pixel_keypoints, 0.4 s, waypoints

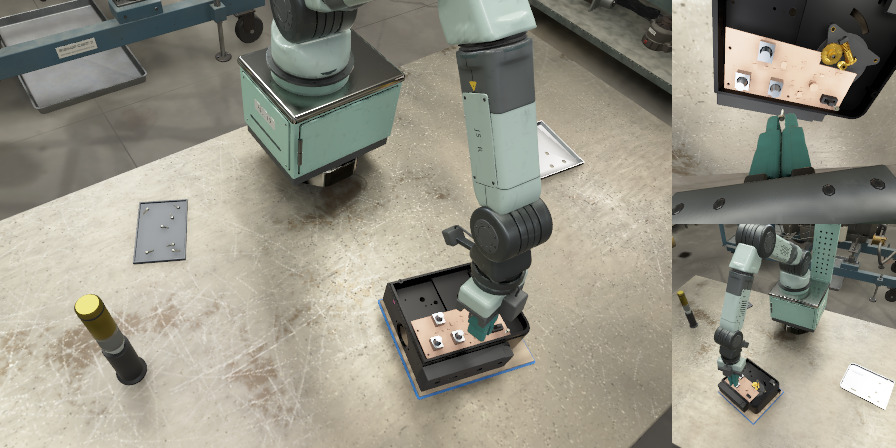R 223 160 775, 4 71 71, 74 -50 46, 6. Camera 829, 8 -60 -80

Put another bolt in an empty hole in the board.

R658598535638673532647664526
